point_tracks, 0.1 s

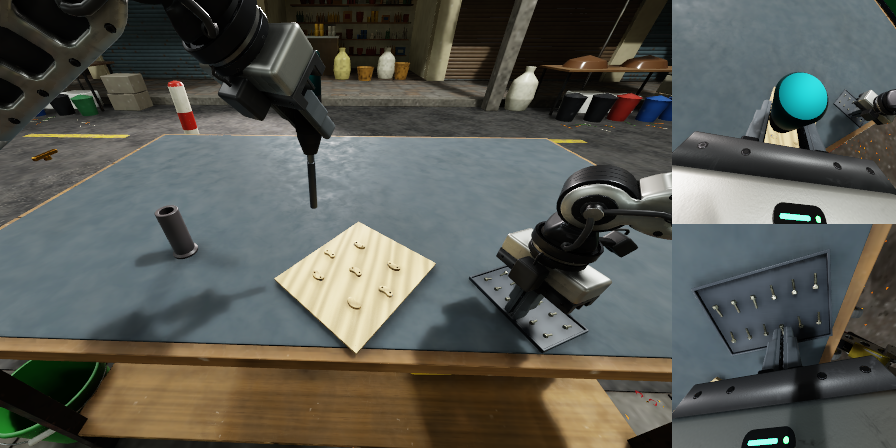R 293 137 411, 1 80 61, 32 57 -75, 2. L -31 -129 328, 43 23 87, 79 37 -49, 35. Base. Camera 373, 0 -80 -61
0: (554.3, 253.8, 0.339)
1: (510.3, 301.9, 0.420)
2: (522.0, 313.1, 0.403)
10: (240.4, 44.8, 0.223)
11: (327.4, 126.8, 0.315)
12: (295.7, 119.2, 0.341)
base: (0.000, 0.000, 0.000)

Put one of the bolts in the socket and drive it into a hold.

0: (555.9, 251.7, 0.336)
1: (510.7, 299.9, 0.418)
2: (523.7, 312.2, 0.400)
10: (241.3, 43.5, 0.223)
11: (317.5, 123.4, 0.323)
12: (305.9, 120.7, 0.332)
